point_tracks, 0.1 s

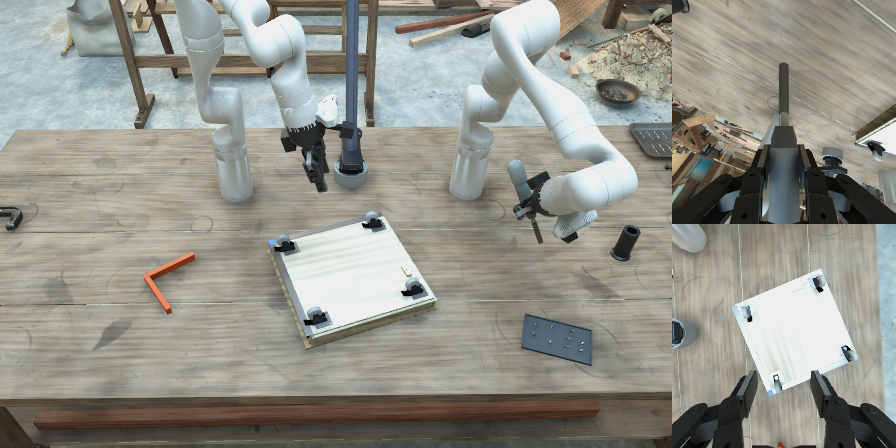R -31 -107 1211, 25 71 66, -4 69 -73, 58. L 426 -44 1241, -4 6 100, -88 47 -7, 29. Camera 1812, 0 -73 -69
0: (304.8, 127.4, 1.132)
1: (321.9, 162.3, 1.239)
2: (319.6, 185.0, 1.182)
10: (552.1, 196.8, 1.122)
11: (519.2, 208.1, 1.240)
12: (538.2, 197.6, 1.243)

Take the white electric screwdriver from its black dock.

0: (317.4, 117.9, 1.103)
1: (341.2, 152.0, 1.206)
2: (335.7, 176.2, 1.154)
10: (533.4, 195.0, 1.114)
11: (503.3, 206.6, 1.230)
12: (510.1, 201.4, 1.234)
